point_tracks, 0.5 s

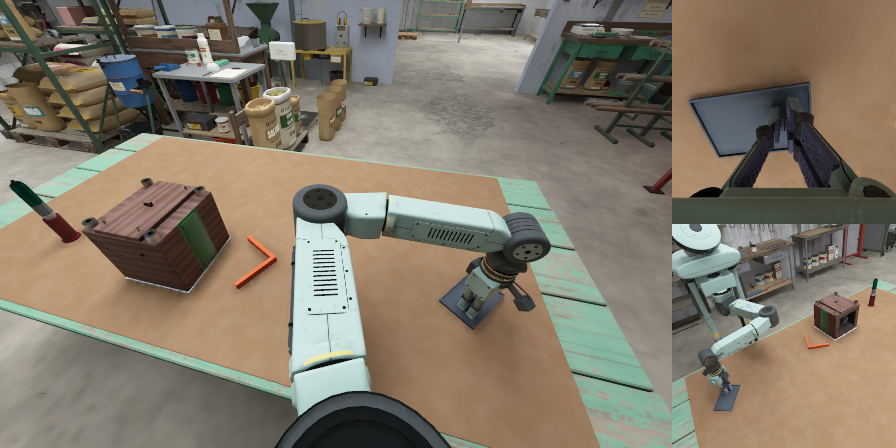R 330 203 621, 0 73 68, -87 33 -36, 6. Base. Head 14 43. Camera 592, 0 -73 -68
0: (490.2, 277.3, 0.539)
1: (473.2, 303.5, 0.625)
2: (465.9, 308.2, 0.616)
base: (0.000, 0.000, 0.000)
head: (0.242, 0.751)

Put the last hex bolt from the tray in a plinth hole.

0: (506.2, 255.0, 0.489)
1: (485.1, 287.0, 0.575)
2: (477.7, 291.7, 0.566)
head: (0.239, 0.751)
